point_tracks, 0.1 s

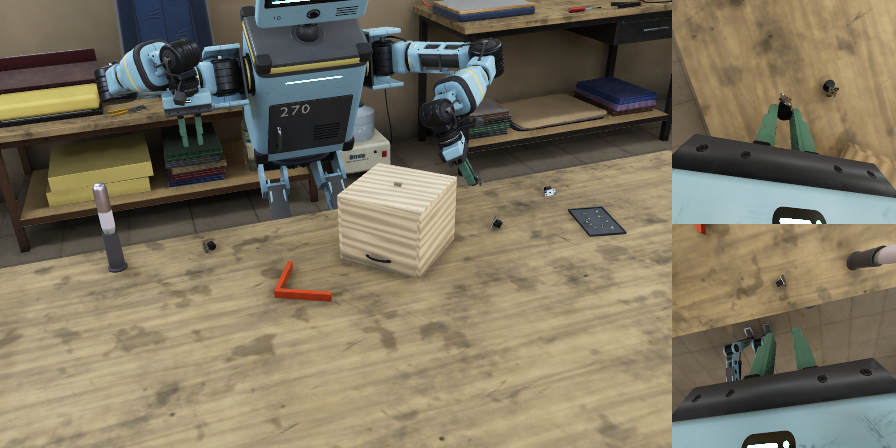R -354 -207 1645, 4 88 47, -96 17 -24, 24. L 368 -124 1815, 50 80 33, -22 48 -85, 18. Base. Camera 1622, -5 -88 -47
0: (184.6, 92.0, 1.589)
1: (200.8, 138.1, 1.650)
2: (182.7, 140.6, 1.640)
10: (450.7, 140.5, 1.776)
11: (469.8, 180.6, 1.799)
12: (470.5, 174.6, 1.832)
base: (0.000, 0.000, 0.000)

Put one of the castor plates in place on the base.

0: (184.6, 92.0, 1.589)
1: (200.8, 138.1, 1.650)
2: (182.7, 140.7, 1.640)
10: (448.6, 133.3, 1.774)
11: (468.1, 173.1, 1.795)
12: (470.6, 169.7, 1.810)
